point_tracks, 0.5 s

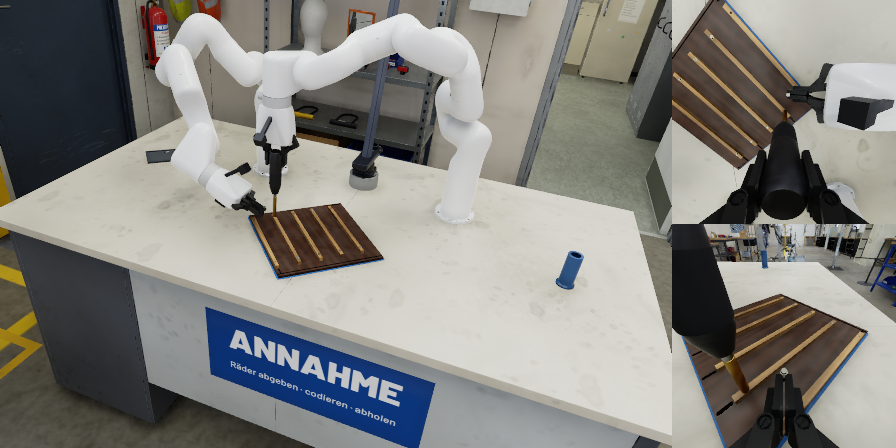R -228 -44 1455, 82 57 -3, -36 46 -81, 2. L -167 -187 1411, -8 86 51, -93 -24 27, 35. Camera 805, 7 -85 -52
0: (221.6, 183.8, 1.459)
1: (257.4, 205.9, 1.464)
2: (253.7, 209.3, 1.446)
10: (275.6, 114.3, 1.350)
11: (266.2, 153.9, 1.419)
12: (283.9, 158.0, 1.404)

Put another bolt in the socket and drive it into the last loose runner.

0: (221.6, 183.7, 1.459)
1: (257.2, 206.1, 1.463)
2: (253.9, 209.1, 1.447)
10: (276.1, 103.0, 1.335)
11: (272.5, 144.9, 1.399)
12: (279.1, 146.3, 1.393)
